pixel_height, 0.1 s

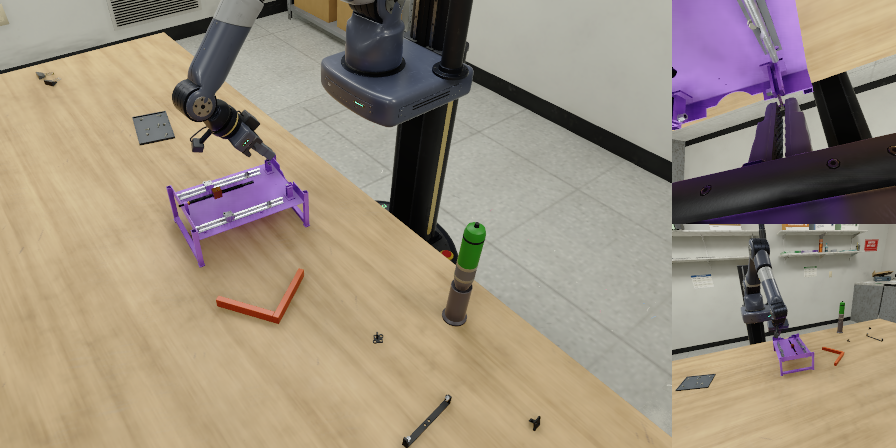R -150 714 1027, 55 77 32, -50 0 87, 6. Base. Camera 842, 1 67 74, 100 -1 0

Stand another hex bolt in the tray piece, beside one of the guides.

R266153122500500500494 B500500500
